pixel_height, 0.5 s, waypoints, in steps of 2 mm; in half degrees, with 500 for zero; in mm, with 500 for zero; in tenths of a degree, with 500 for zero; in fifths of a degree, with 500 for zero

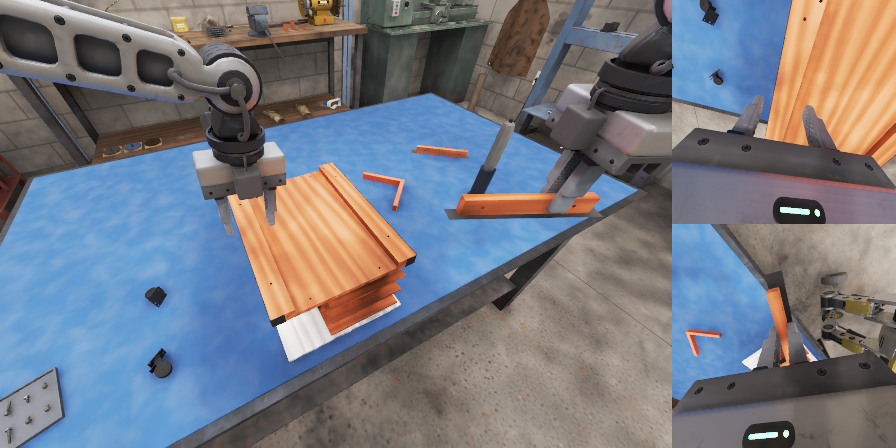R 283 219 267, 0 100 0, 3 0 -100, 12. L -139 301 308, -10 99 -5, 89 11 45, 55. Base. Head 0 45. Camera 1268, 0 71 71, 100 0 0

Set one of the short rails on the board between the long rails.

R554197525500500500488 L238183521505500489504 B500500500 E499500
